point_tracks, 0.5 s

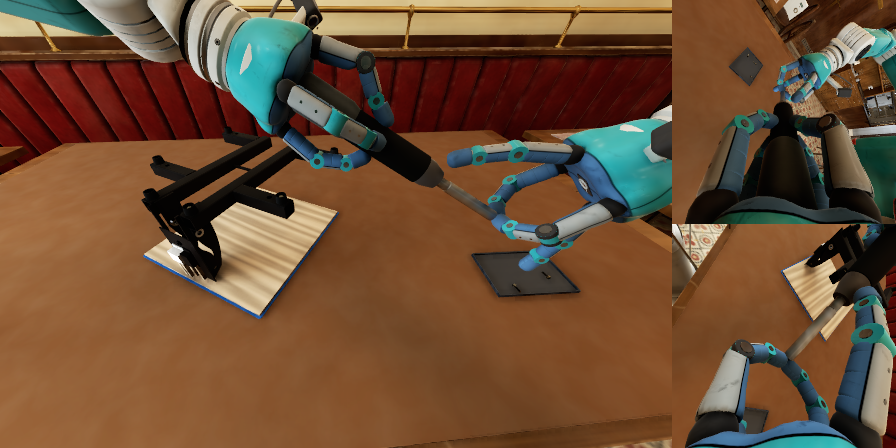R 169 -4 244, -69 43 58, 21 -65 73, 0, tips 0 -5 111, 87 0 115, 0 5 111, -87 0 116. L 33 -82 210, 88 44 18, 47 -74 -47, 22, tips 0 17 122, 17 0 123, 0 -18 122, -18 0 123. Base. Head 12 42. Camera 1119, 0 -74 -67
0: (659.7, 152.0, 0.174)
1: (493.4, 225.7, 0.236)
2: (487.8, 213.9, 0.251)
3: (0.000, -0.005, 0.111)
4: (0.087, 0.000, 0.115)
5: (0.000, 0.005, 0.111)
6: (-0.087, 0.000, 0.116)
10: (248.4, 61.6, 0.188)
11: (382.6, 113.3, 0.200)
12: (358.2, 154.8, 0.220)
13: (0.000, 0.017, 0.122)
14: (0.017, 0.000, 0.123)
15: (0.000, -0.018, 0.122)
16: (-0.018, 0.000, 0.123)
base: (0.000, 0.000, 0.000)
head: (0.211, 0.733)

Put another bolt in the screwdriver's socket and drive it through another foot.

0: (658.7, 153.1, 0.174)
1: (492.7, 226.4, 0.237)
2: (487.3, 214.6, 0.251)
3: (0.000, -0.002, 0.108)
4: (0.084, 0.000, 0.117)
5: (0.000, -0.001, 0.107)
6: (-0.085, 0.000, 0.117)
10: (252.9, 64.7, 0.189)
11: (381.6, 123.9, 0.204)
12: (365.8, 150.3, 0.217)
13: (-0.001, -0.013, 0.100)
14: (-0.024, -0.001, 0.089)
15: (-0.002, 0.022, 0.088)
16: (0.024, -0.001, 0.087)
head: (0.213, 0.732)
